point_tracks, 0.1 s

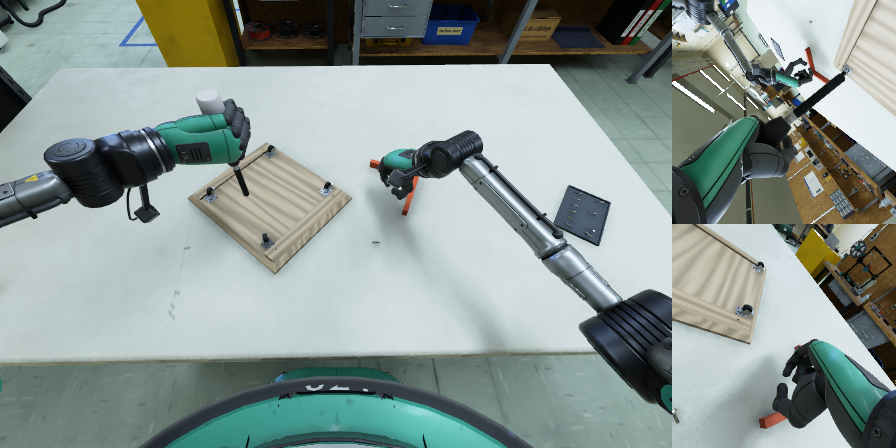R 130 -80 671, 0 54 84, -50 -73 47, 3, tips 18 34 107, 18 60 108, 6 44 74, -10 40 66, -21 39 60. L -160 -176 468, 17 -78 61, -97 -23 -3, 0, tips 35 -63 103, 20 -37 69, 6 -36 69, -9 -32 64, -22 -30 62. Base. Head 0 52. Camera 562, 0 -54 -84
0: (399.9, 150.3, 0.570)
1: (393.2, 192.3, 0.666)
2: (387.4, 185.7, 0.677)
3: (0.018, 0.034, 0.107)
4: (0.018, 0.060, 0.108)
5: (0.006, 0.044, 0.074)
6: (-0.010, 0.040, 0.066)
7: (-0.021, 0.039, 0.060)
10: (205.2, 162.8, 0.395)
11: (231.7, 114.0, 0.468)
12: (243.7, 117.0, 0.469)
13: (0.035, -0.063, 0.103)
14: (0.020, -0.037, 0.069)
15: (0.006, -0.036, 0.069)
16: (-0.009, -0.032, 0.064)
17: (-0.022, -0.030, 0.062)
base: (0.000, 0.000, 0.000)
head: (0.001, 0.908)

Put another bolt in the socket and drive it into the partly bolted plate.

0: (399.9, 150.3, 0.570)
1: (393.2, 192.3, 0.666)
2: (387.5, 185.7, 0.676)
6: (-0.010, 0.041, 0.066)
10: (204.6, 162.8, 0.394)
11: (231.4, 114.3, 0.468)
12: (243.4, 117.3, 0.468)
13: (0.035, -0.066, 0.102)
14: (0.022, -0.045, 0.055)
15: (0.006, -0.043, 0.058)
16: (-0.011, -0.041, 0.055)
17: (-0.022, -0.039, 0.049)
head: (0.003, 0.908)
